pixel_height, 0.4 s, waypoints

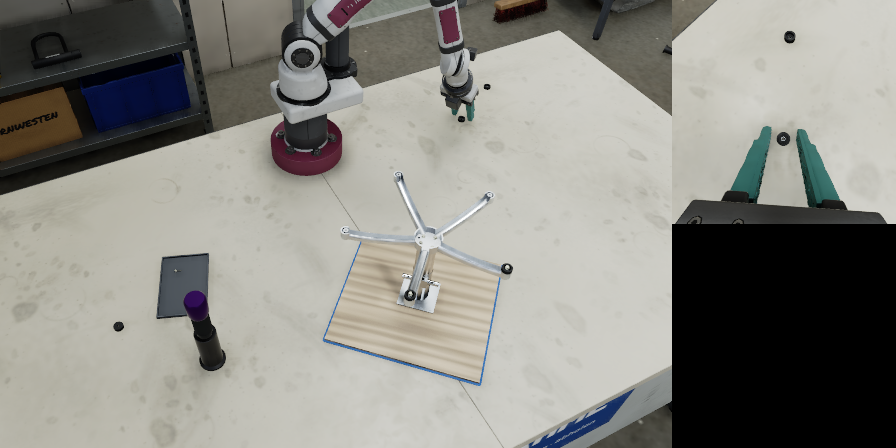R 320 992 1241, 26 89 39, 83 0 -55, 32. Camera 1014, 0 75 66, 100 0 0

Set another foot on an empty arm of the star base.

R462114017500500500500
